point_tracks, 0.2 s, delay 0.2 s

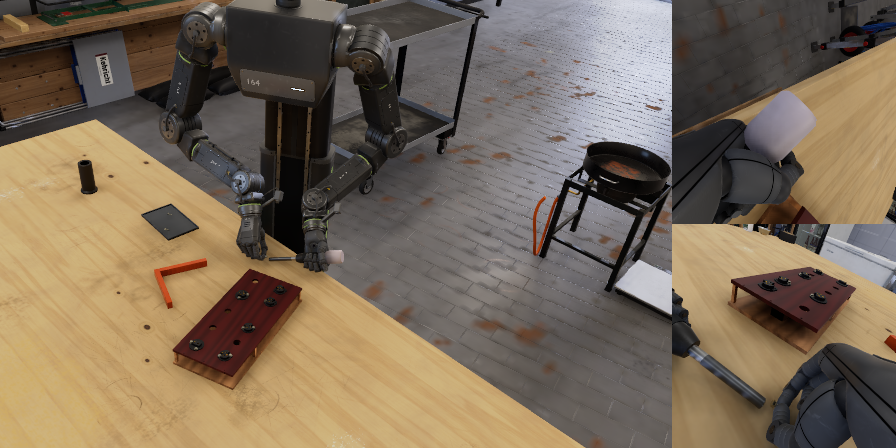R -191 90 1636, 29 83 48, -22 54 -81, 0, tips 15 34 90, 16 43 91, 6 37 58, -8 34 52, -18 34 47. L -49 109 1544, -18 45 -87, -32 -87 -38, 0, tips 29 -55 85, 17 -31 59, 5 -29 59, -7 -26 55, -17 -25 53. Base. Camera 1787, 8 -82 -57
0: (246.3, 219.4, 1.579)
1: (263.7, 255.0, 1.644)
2: (261.3, 259.4, 1.628)
3: (0.015, 0.034, 0.090)
4: (0.016, 0.043, 0.091)
5: (0.006, 0.037, 0.058)
6: (-0.008, 0.034, 0.052)
7: (-0.018, 0.034, 0.047)
10: (325.0, 243.5, 1.649)
11: (314.1, 263.4, 1.541)
12: (316.8, 270.1, 1.548)
13: (0.029, -0.055, 0.085)
14: (0.017, -0.031, 0.059)
15: (0.005, -0.029, 0.059)
16: (-0.007, -0.026, 0.055)
17: (-0.017, -0.025, 0.053)
base: (0.000, 0.000, 0.000)

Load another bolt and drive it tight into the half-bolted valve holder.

0: (246.0, 222.6, 1.585)
1: (263.4, 258.0, 1.650)
2: (261.0, 262.5, 1.634)
4: (0.016, 0.042, 0.091)
5: (0.005, 0.037, 0.059)
6: (-0.008, 0.035, 0.052)
10: (324.7, 243.2, 1.650)
11: (313.7, 263.2, 1.542)
12: (316.4, 269.9, 1.549)
13: (0.027, -0.059, 0.083)
14: (0.018, -0.040, 0.047)
15: (0.004, -0.037, 0.049)
16: (-0.009, -0.035, 0.044)
17: (-0.017, -0.033, 0.038)
